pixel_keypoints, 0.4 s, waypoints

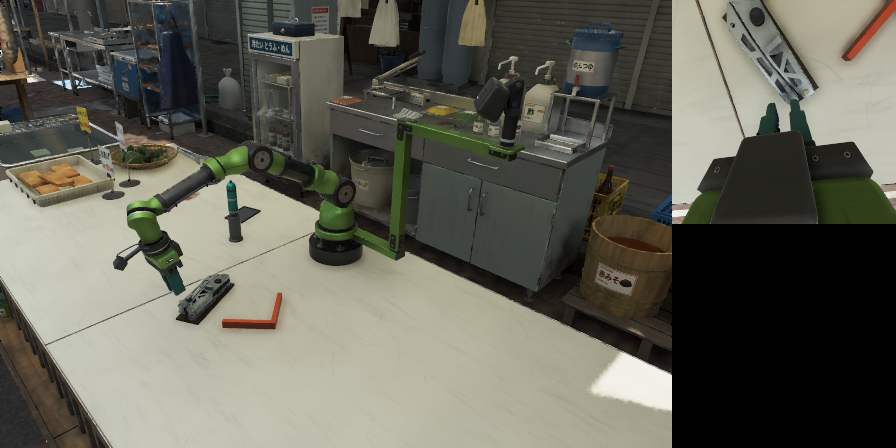R -400 156 1239, 17 80 57, 70 31 -64, 19. Camera 785, 1 -89 -45

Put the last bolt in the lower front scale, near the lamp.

R341473562341531548356536556
